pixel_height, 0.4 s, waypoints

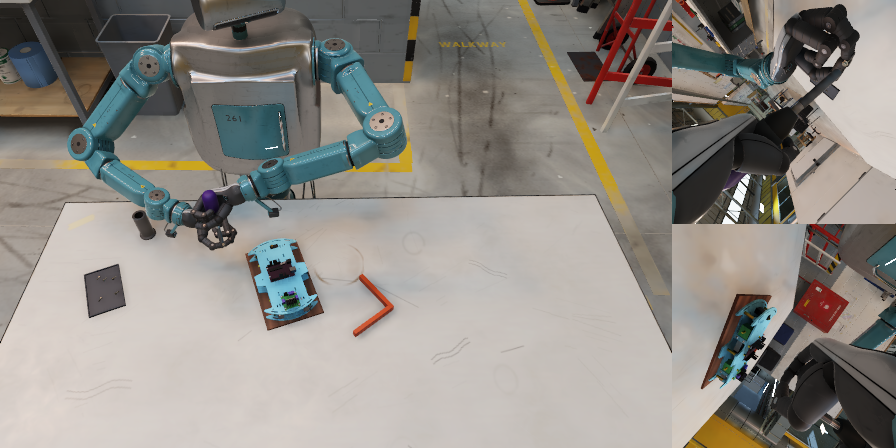R -300 1010 760, 50 19 -84, 86 0 51, 0, tips 18 41 105, 19 54 107, 7 45 62. L -333 868 710, -48 13 -87, 86 -12 -49, 0, tips 36 -64 103, 19 -35 72, 5 -35 71. Base. Camera 1148, -1 77 64, 100 1 0

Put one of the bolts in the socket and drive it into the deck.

R224247137502497510501t500504498i501497499m500500500 L195227279500504500500t498489493i503489483m501493481
